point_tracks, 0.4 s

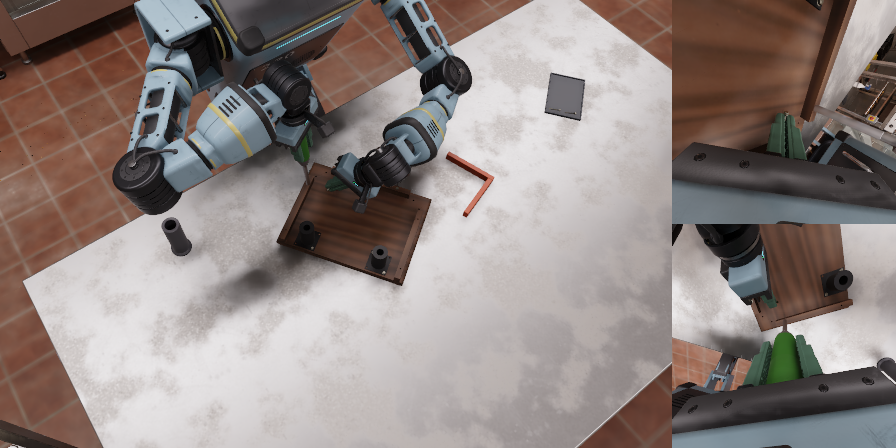R -72 -164 1248, 9 46 88, -42 82 -38, 33. L -9 -94 1386, -60 15 78, -70 -58 -42, 2. Base. Camera 1961, 1 -48 -88
0: (293.5, 113.7, 1.142)
1: (307.5, 138.9, 1.259)
2: (296.8, 157.6, 1.238)
10: (362.7, 173.5, 1.292)
11: (328.0, 181.6, 1.382)
12: (334.2, 187.0, 1.391)
base: (0.000, 0.000, 0.000)

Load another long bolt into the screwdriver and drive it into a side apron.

0: (294.0, 115.6, 1.146)
1: (304.1, 145.8, 1.257)
2: (300.0, 152.8, 1.249)
10: (362.8, 174.5, 1.295)
11: (328.7, 182.7, 1.386)
12: (334.5, 187.7, 1.395)
